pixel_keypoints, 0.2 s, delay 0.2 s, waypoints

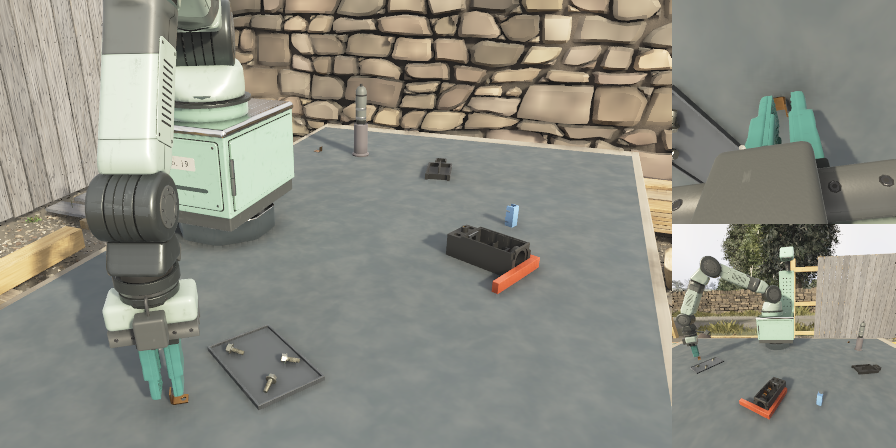R -199 187 680, 3 92 40, -98 11 -17, 14. Camera 476, -1 -92 -40

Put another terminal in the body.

R315616507346743506317750506
